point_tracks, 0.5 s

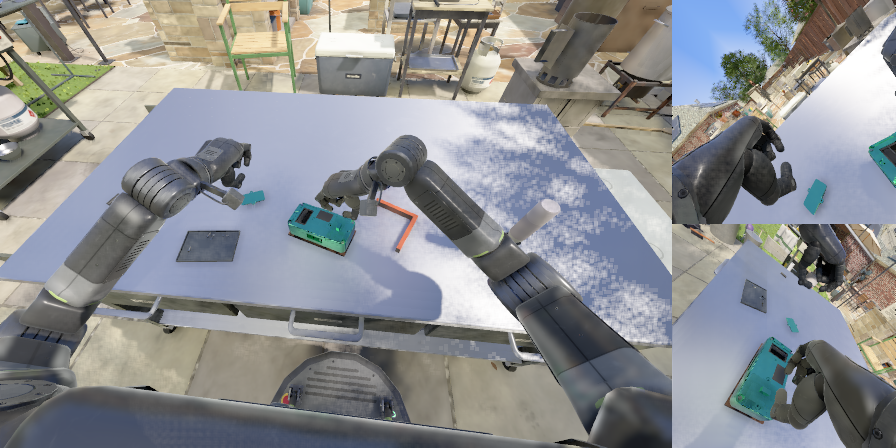R 5 -25 599, -3 56 83, -91 -36 21, 13, tips 17 27 107, 17 66 108, 6 43 74, -10 40 66, -21 39 59. L -213 -123 581, 5 13 99, -29 95 -11, 7, tips 17 -31 107, 18 -64 108, 7 -43 74, -10 -40 66, -22 -39 59. Base. Head 6 51. Camera 587, -1 -58 -81
0: (339.2, 177.2, 0.500)
1: (343.2, 215.0, 0.596)
2: (330.9, 210.3, 0.603)
3: (0.017, 0.027, 0.107)
4: (0.017, 0.066, 0.108)
5: (0.006, 0.043, 0.074)
6: (-0.010, 0.040, 0.066)
7: (-0.021, 0.039, 0.059)
10: (217.8, 148.5, 0.463)
11: (242.2, 175.9, 0.580)
12: (246.1, 165.1, 0.583)
13: (0.017, -0.031, 0.107)
14: (0.018, -0.064, 0.108)
15: (0.007, -0.043, 0.074)
16: (-0.010, -0.040, 0.066)
17: (-0.022, -0.039, 0.059)
base: (0.000, 0.000, 0.000)
head: (0.102, 0.889)

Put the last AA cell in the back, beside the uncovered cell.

0: (345.5, 176.6, 0.497)
1: (347.9, 214.4, 0.593)
2: (335.9, 209.1, 0.601)
4: (0.018, 0.066, 0.108)
5: (0.007, 0.044, 0.074)
6: (-0.010, 0.041, 0.066)
10: (215.2, 149.5, 0.468)
11: (238.9, 178.8, 0.584)
12: (243.2, 164.7, 0.589)
13: (0.017, -0.025, 0.107)
14: (0.018, -0.069, 0.107)
15: (0.007, -0.043, 0.075)
16: (-0.010, -0.040, 0.065)
17: (-0.021, -0.039, 0.059)
head: (0.100, 0.889)
